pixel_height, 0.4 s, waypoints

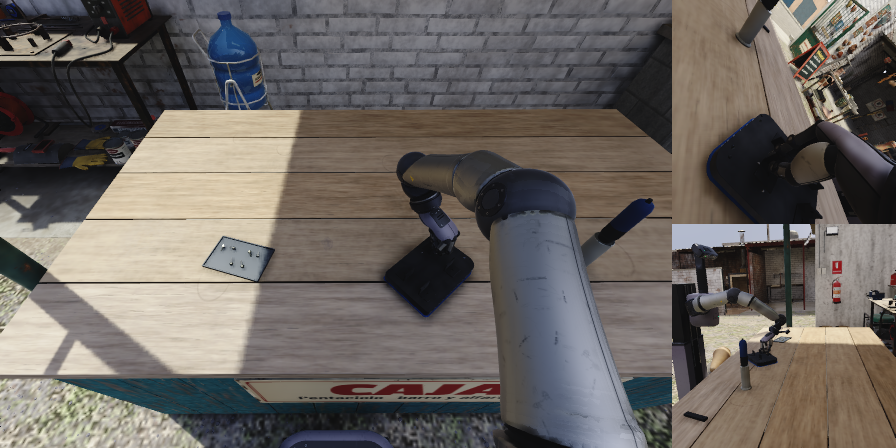R 235 551 392, 2 100 -4, 66 -4 -75, 0, tips 12 33 104, 20 44 106, 4 43 105, -8 36 47. Base. Head 0 50. Camera 605, 0 77 64, 100 0 0

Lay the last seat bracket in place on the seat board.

R436247051500500500500t500511496i499495498m500493496r500500500 B500500500
